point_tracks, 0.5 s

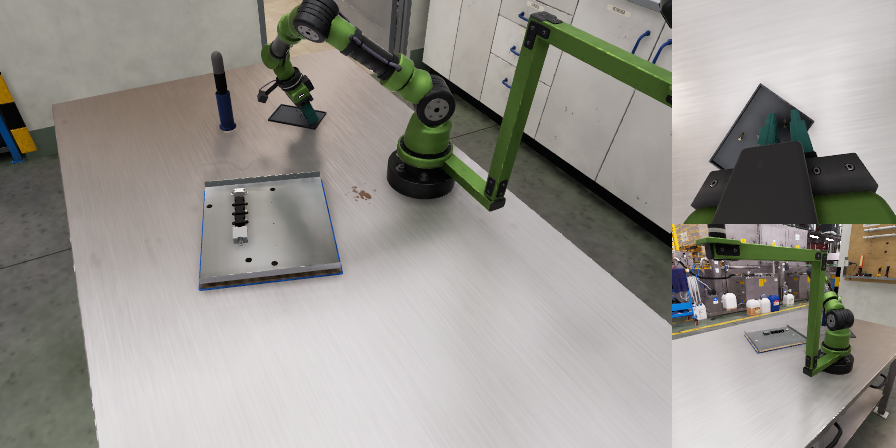R -73 -312 1428, 37 55 75, 44 61 -66, 20. Camera 752, 0 -74 -67
0: (291.4, 83.4, 1.338)
1: (306.9, 111.8, 1.441)
2: (312.6, 118.2, 1.414)

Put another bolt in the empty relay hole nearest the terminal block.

0: (283.1, 88.2, 1.336)
1: (306.3, 111.0, 1.435)
2: (311.1, 116.5, 1.413)
